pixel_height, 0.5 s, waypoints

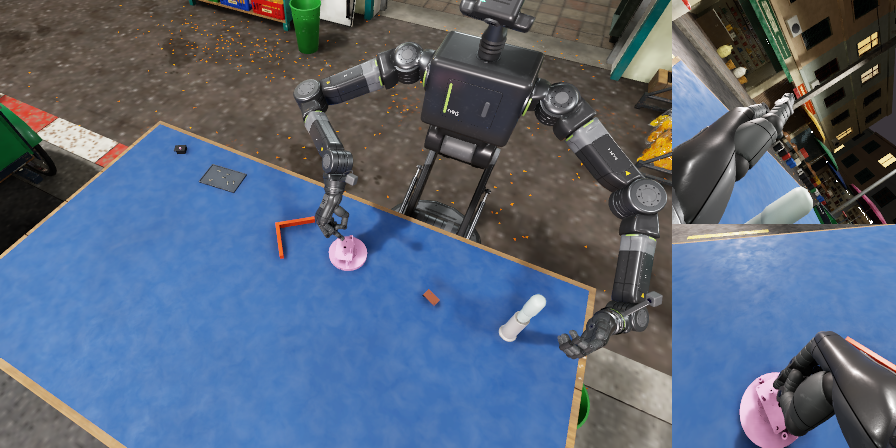R 7 963 652, 45 82 -36, -79 18 -58, 0, tips 21 44 80, 18 47 124, 6 43 74, -10 40 66, -22 39 59. L 506 843 342, -92 -25 30, 27 14 95, 0, tips 64 -95 80, 23 -81 105, 5 -84 111, -13 -78 106, -32 -69 91. Base. Camera 1065, -1 81 59, 100 1 0

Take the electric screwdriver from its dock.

R340236102500500501500t500501500i500501500m500500499r500500500l500500500 L561323203500500500500t500500500i500500500m500500500r500500500l500501500 B500500500
